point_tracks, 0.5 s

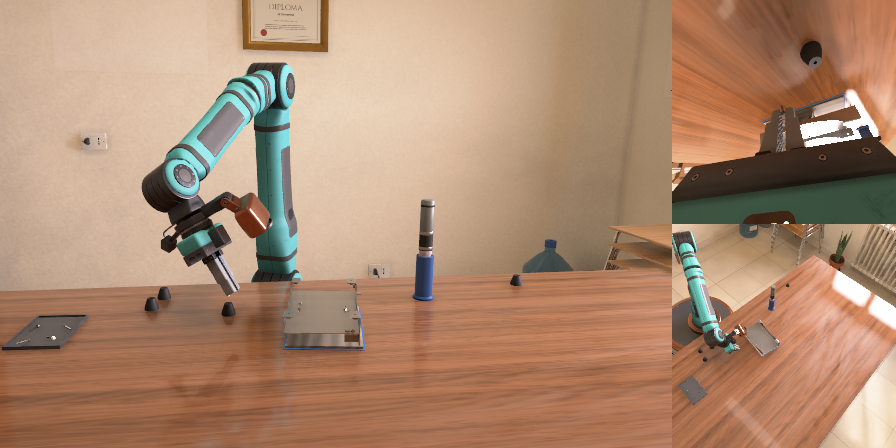R -202 121 1062, 49 87 7, 23 -20 95, 6. Base. Camera 418, 2 -98 -21
0: (197.8, 231.9, 1.055)
1: (226.8, 288.3, 1.050)
2: (232.3, 284.1, 1.075)
base: (0.000, 0.000, 0.000)

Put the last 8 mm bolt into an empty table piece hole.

0: (255.9, 241.5, 1.057)
1: (303.1, 283.0, 1.064)
2: (303.7, 279.8, 1.084)
